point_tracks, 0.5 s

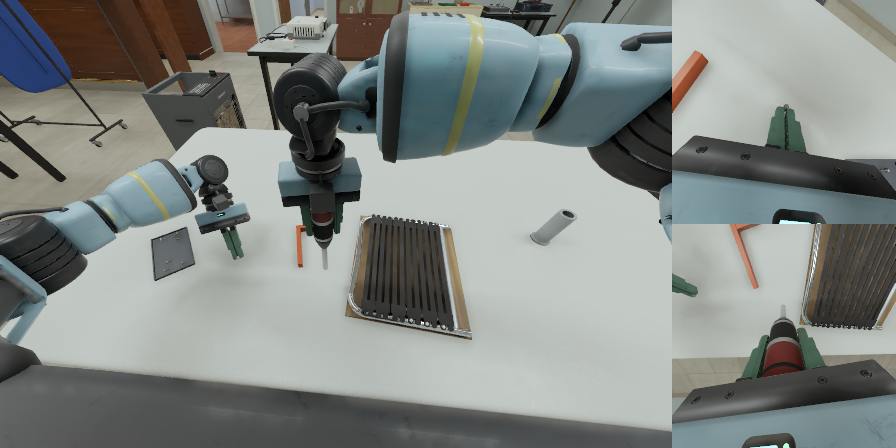R -23 5 394, 0 68 74, 99 -9 8, 37. L -251 75 572, 25 95 20, -92 29 -24, 2. Base. Head 5 50. Camera 527, 0 -65 -76
0: (318.2, 167.0, 0.306)
1: (305.7, 227.2, 0.392)
2: (338.1, 224.3, 0.397)
10: (220.1, 207.4, 0.547)
11: (232.2, 254.0, 0.569)
12: (241.0, 251.2, 0.574)
base: (0.000, 0.000, 0.000)
head: (0.085, 0.867)

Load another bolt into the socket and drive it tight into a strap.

0: (311.7, 165.0, 0.311)
1: (304.5, 224.8, 0.397)
2: (329.7, 222.2, 0.401)
10: (244.1, 226.1, 0.548)
11: (276.5, 263.1, 0.549)
12: (282.3, 257.4, 0.559)
